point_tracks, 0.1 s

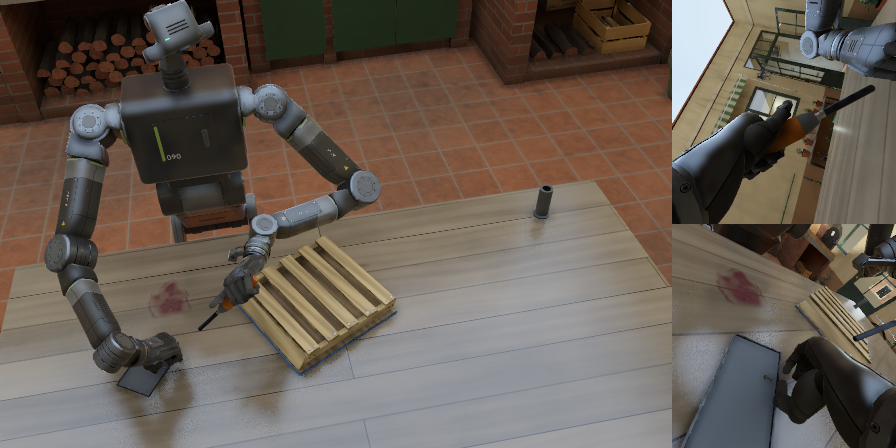R -424 348 1695, 7 70 71, 59 -61 53, 3, tips 18 34 107, 18 60 108, 6 44 74, -10 41 66, -22 39 59. L -207 208 1568, 26 94 -22, 62 1 79, 0, tips 65 -96 79, 21 -30 70, 6 -28 60, -11 -27 53, -27 -36 65. Base. Camera 1415, -4 -73 -68
0: (152.5, 334.8, 1.610)
1: (161.6, 365.9, 1.689)
2: (168.2, 359.4, 1.701)
3: (0.018, 0.034, 0.107)
4: (0.018, 0.060, 0.108)
5: (0.006, 0.044, 0.074)
6: (-0.010, 0.041, 0.066)
7: (-0.022, 0.039, 0.059)
10: (233.7, 263.5, 1.594)
11: (248.5, 312.7, 1.575)
12: (242.3, 313.5, 1.560)
13: (0.065, -0.096, 0.079)
14: (0.021, -0.030, 0.070)
15: (0.006, -0.028, 0.060)
16: (-0.011, -0.027, 0.053)
17: (-0.027, -0.036, 0.065)
base: (0.000, 0.000, 0.000)

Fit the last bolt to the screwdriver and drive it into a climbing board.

0: (154.1, 335.3, 1.612)
1: (163.5, 366.4, 1.691)
2: (169.5, 359.6, 1.704)
4: (0.019, 0.059, 0.108)
5: (0.006, 0.043, 0.074)
7: (-0.021, 0.039, 0.059)
10: (233.7, 263.1, 1.594)
11: (248.4, 312.4, 1.576)
12: (242.2, 313.2, 1.560)
13: (0.064, -0.095, 0.080)
14: (0.022, -0.029, 0.067)
15: (0.006, -0.031, 0.059)
16: (-0.011, -0.028, 0.051)
17: (-0.027, -0.036, 0.064)
